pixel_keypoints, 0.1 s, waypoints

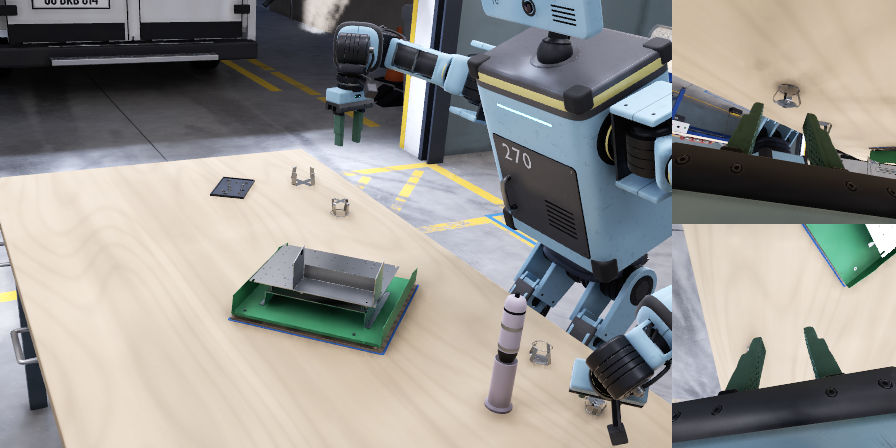R 27 -199 1798, -5 92 38, -73 22 -64, 45. L 443 286 1286, 18 39 90, -95 -17 27, 46. Base. Camera 1546, 6 -92 -39

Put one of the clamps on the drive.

R514296500 L771737503740753503781766503 B500500500
